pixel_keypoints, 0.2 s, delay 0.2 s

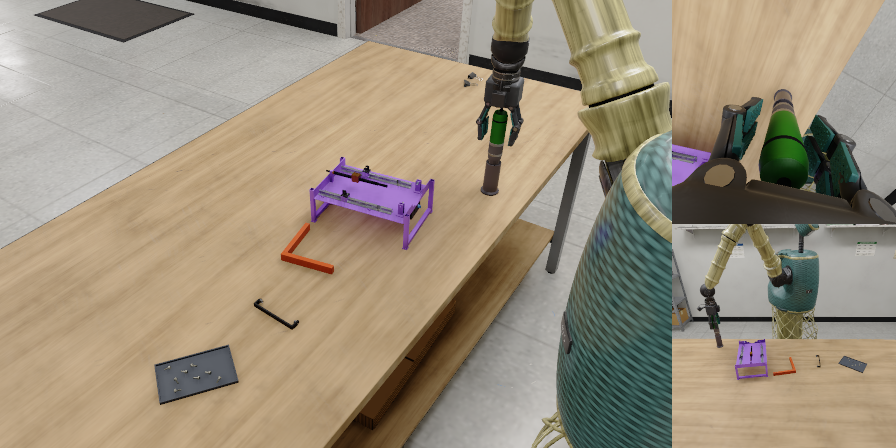R 407 -227 1550, 4 80 60, 88 25 -39, 64. Base. Camera 946, -3 -79 -61

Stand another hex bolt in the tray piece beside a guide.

R666295498 B500500500
